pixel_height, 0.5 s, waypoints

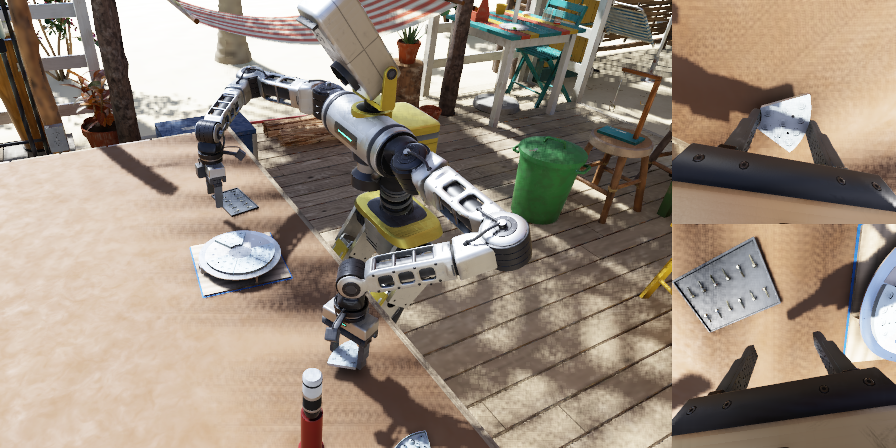R -332 790 1311, -1 100 0, 46 1 -89, 78. L 57 837 754, 1 100 -1, -77 1 63, 63. Base. Camera 873, 2 55 83, 100 -4 0

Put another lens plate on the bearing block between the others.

R212193083500500500500 L288300055501470501490 B500500500
